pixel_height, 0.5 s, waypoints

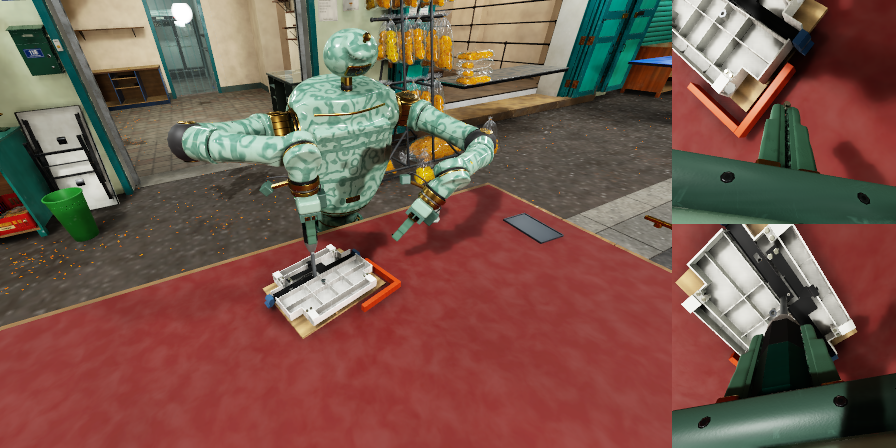R -84 432 609, 1 100 1, -24 -1 97, 33. L 146 495 677, -60 79 -9, 37 38 85, 2. Base. Camera 598, -3 55 83, 100 5 0

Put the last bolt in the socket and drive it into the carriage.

R310235162500500499467 L361245103543446522498 B500500500
